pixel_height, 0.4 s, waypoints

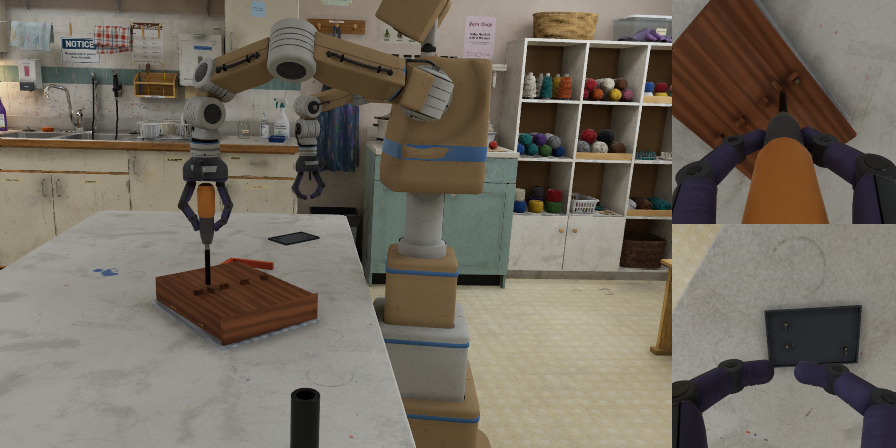R -80 372 1956, 5 100 -6, -78 0 -62, 14, tips 0 -16 130, 0 15 131. L -268 295 1235, -1 100 1, -100 -1 -6, 23, tips 0 19 146, 0 -20 145. Base. Camera 506, 1 23 97, 100 -3 0

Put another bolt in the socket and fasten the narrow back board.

R308199134500500500499t500500500i500500499 L206224209500501499486t500472487i500541476 B500500500
